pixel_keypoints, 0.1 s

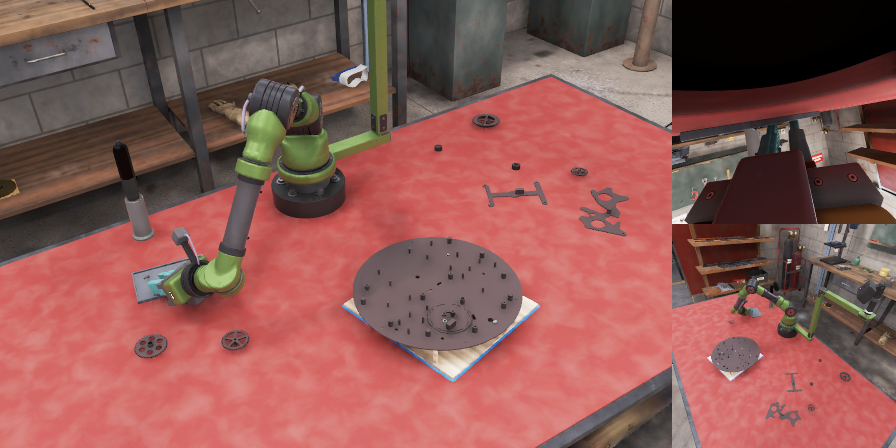R -346 117 1393, -69 11 71, -57 51 -64, 17. Camera 917, -6 -80 -59

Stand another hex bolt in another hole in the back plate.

R358582500329583496321591504
